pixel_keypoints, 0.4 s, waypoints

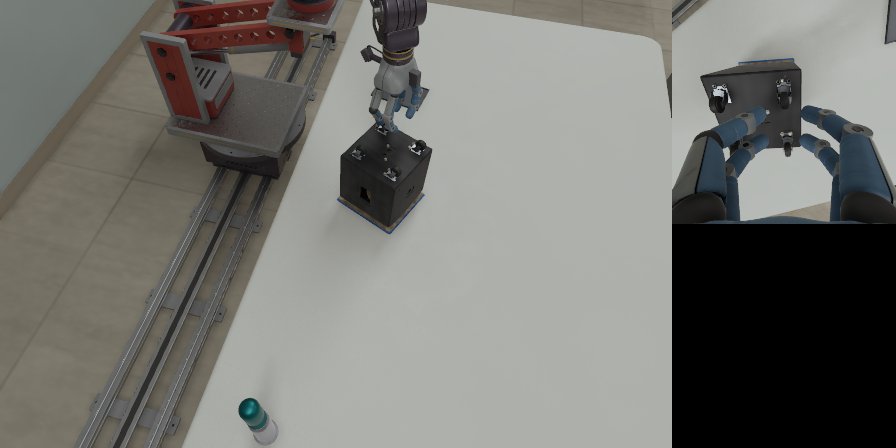R 129 -235 1061, 6 59 80, 66 -63 41, 38, tips 19 -27 146, 18 27 146, -18 26 146, -18 -27 147. Base. Camera 1001, 0 -54 -84

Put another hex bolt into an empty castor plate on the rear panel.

R560269500550351499567326502t500500500i500500501m500501501r500500500
